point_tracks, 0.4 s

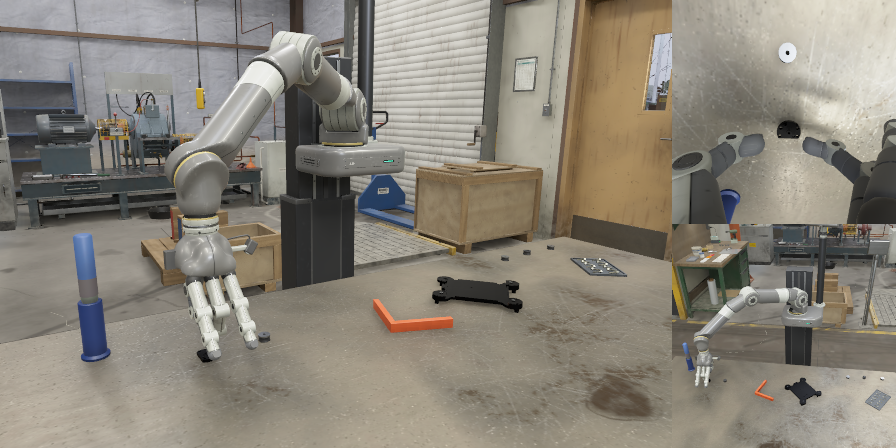R -228 187 871, 2 98 18, 55 14 -83, 45, tips 0 -36 158, 30 124 157, 0 33 160, -30 123 159. Base. Camera 426, 0 -98 -22
0: (202.6, 262.5, 0.850)
1: (201.3, 322.1, 0.898)
2: (213.4, 333.7, 0.844)
3: (0.000, -0.036, 0.158)
4: (0.030, 0.124, 0.157)
5: (0.000, 0.033, 0.160)
6: (-0.030, 0.123, 0.159)
base: (0.000, 0.000, 0.000)

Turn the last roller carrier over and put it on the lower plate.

0: (201.4, 270.3, 0.845)
1: (200.1, 329.9, 0.894)
2: (212.2, 342.1, 0.840)
6: (-0.030, 0.125, 0.156)
